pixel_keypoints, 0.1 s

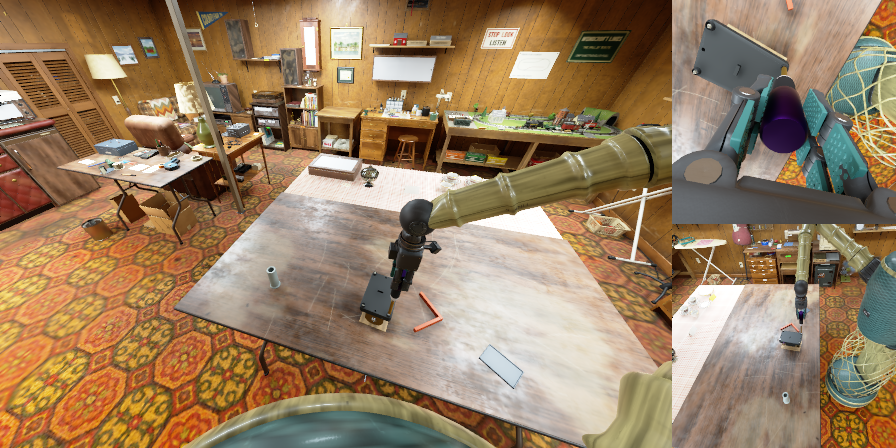R 190 164 666, -1 77 63, -19 62 -76, 33. Camera 1632, 0 -77 -63

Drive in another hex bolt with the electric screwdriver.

R571539504562577485562585522
